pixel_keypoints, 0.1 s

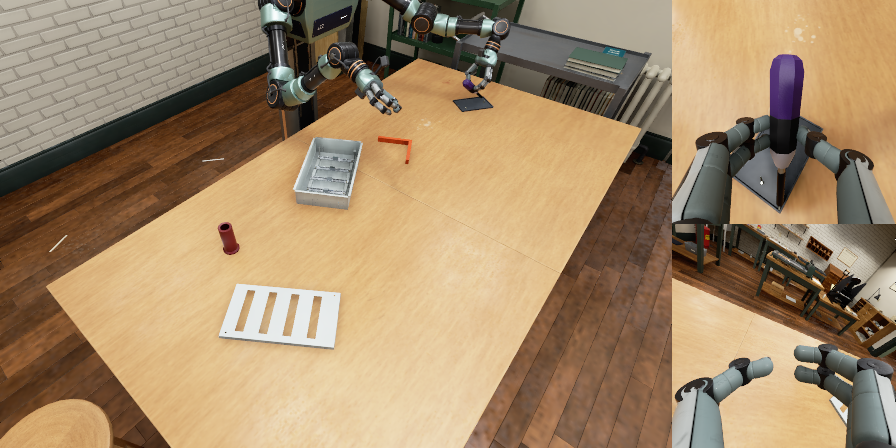R 163 -307 1056, 61 76 -23, -53 17 -83, 20, tips 0 -19 129, 12 18 131, -12 18 131. L 583 -587 1645, -38 87 30, -66 -49 57, 24, tips 0 21 146, 12 -21 147, -12 -21 146. Base. Camera 877, -1 -69 -72

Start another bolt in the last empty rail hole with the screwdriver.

R531287500561332500555330500t500501500i500500500m500500500 L649251500632291498638294503t500477491i500519492m500518493
